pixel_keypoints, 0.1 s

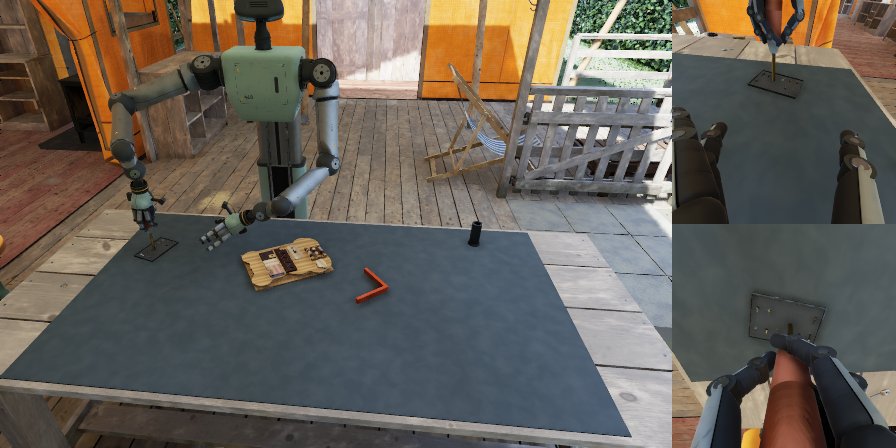R -731 -2 1677, -3 83 56, -14 55 -82, 27, tips 0 -15 144, 23 -6 144, 0 29 147, -23 -2 145. L -490 27 1700, -90 32 29, 9 -51 85, 126, tips 0 76 145, 23 -102 130, 0 -74 147, -23 -102 129. Base. Camera 987, 0 -86 -52

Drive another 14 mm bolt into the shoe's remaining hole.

R309459498316496494314502501t500523489i500497499m500469487r500500500 L401494500t500500500i500498498m500500500 B500500500
